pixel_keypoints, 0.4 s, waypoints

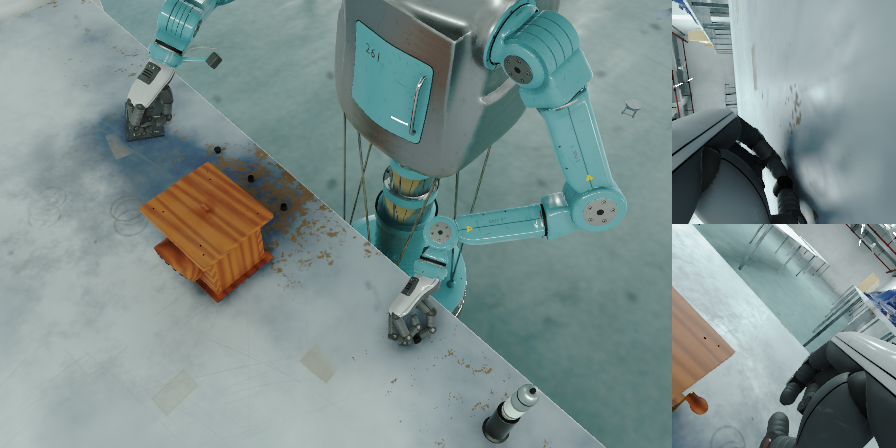R -364 -186 1130, -12 70 70, -59 52 -62, 3, tips 18 34 107, 18 60 108, 6 44 74. L 163 237 1120, 29 94 17, 90 -33 30, 4, tips 17 -34 105, 18 -61 107, 6 -45 63. Base. Camera 1042, 1 -59 -80

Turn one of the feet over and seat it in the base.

R311280500322357498315362502t500500500i500500500m500500500 L565591495585672495577677496t501496499i501504499m500500500
